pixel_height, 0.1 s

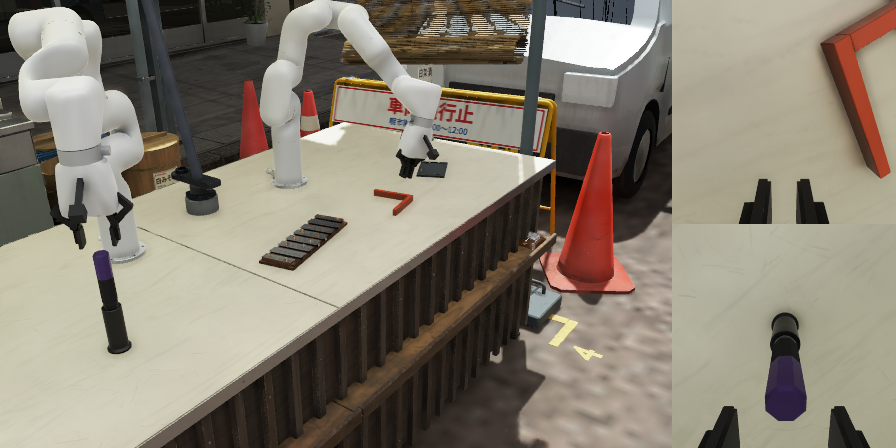R -471 500 1097, 0 100 0, -99 0 -14, 54. L 208 688 1945, -27 96 -10, -80 -28 -54, 15. Camera 757, -1 41 91, 100 3 0

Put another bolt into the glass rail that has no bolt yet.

L414165066510475491500
